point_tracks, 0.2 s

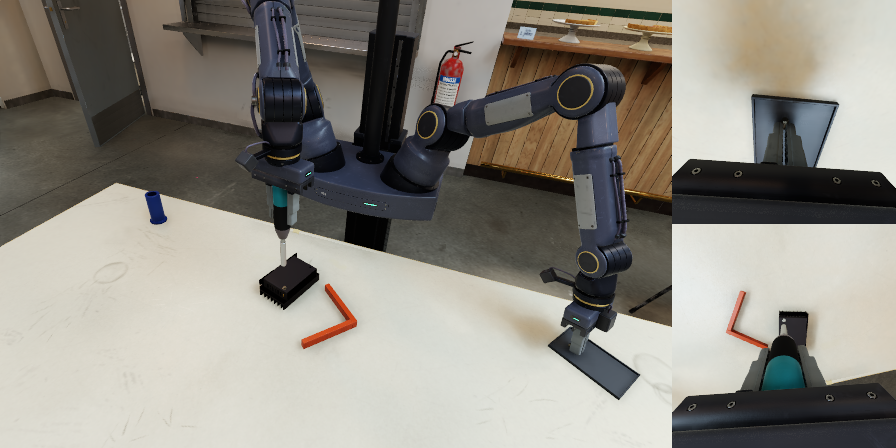R -105 -19 732, -7 83 56, -87 -33 38, 33. L 525 266 798, 6 90 43, 82 -29 50, 3. Base. Camera 1420, 6 -82 -57
0: (281.4, 157.7, 0.665)
1: (293.1, 218.0, 0.721)
2: (271.4, 209.4, 0.742)
10: (589.4, 300.8, 0.747)
11: (579.1, 343.3, 0.804)
12: (573.9, 348.1, 0.793)
base: (0.000, 0.000, 0.000)

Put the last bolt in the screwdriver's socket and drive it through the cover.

0: (281.5, 157.2, 0.664)
1: (286.3, 214.8, 0.727)
2: (278.0, 211.6, 0.735)
10: (591.2, 297.6, 0.742)
11: (580.5, 340.9, 0.798)
12: (575.9, 345.1, 0.788)
